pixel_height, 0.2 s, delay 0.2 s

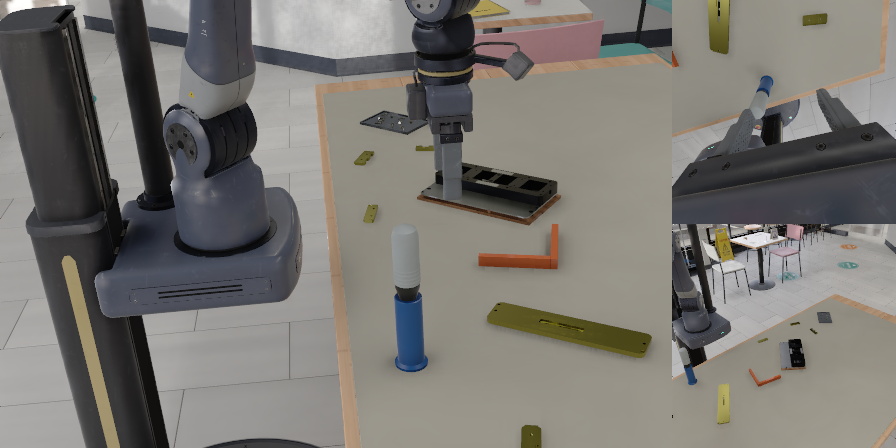R 100 435 992, -1 100 0, 1 0 -100, 81. Base. Camera 763, -4 44 90, 100 8 0

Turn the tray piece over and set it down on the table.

R502206269500516500491 B500500500
